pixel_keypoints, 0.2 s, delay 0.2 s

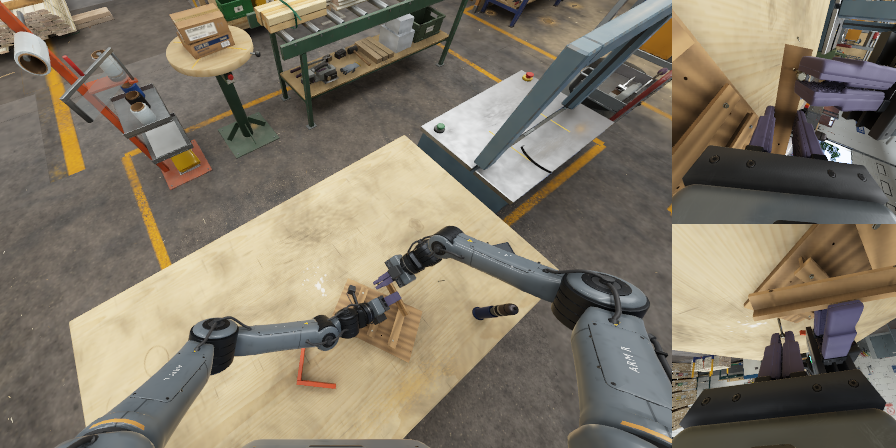R 151 210 788, -63 59 50, 44 81 -39, 6. L 204 263 794, 82 -18 54, 37 -56 -74, 28. Base. Head 0 64. Camera 928, 0 -44 -90

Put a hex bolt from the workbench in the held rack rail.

R569562503541585500543591505 L531629500558608513554610487 E501500
